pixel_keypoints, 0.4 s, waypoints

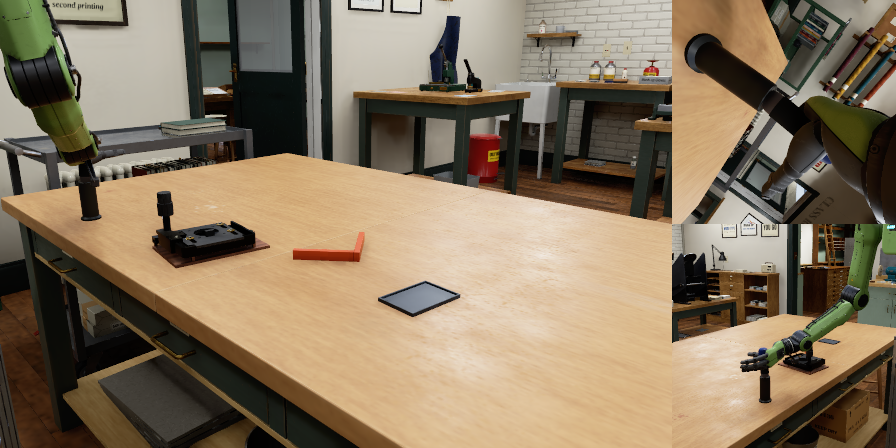R -593 -174 1422, 29 -16 94, -95 8 31, 96, tips 15 -12 123, 21 101 126, 4 107 125, -12 107 122. Base. Camera 389, -1 -96 -29

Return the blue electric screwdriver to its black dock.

R221399475277392478238400477t500500500i500504498m500500500r500500500 B500500500
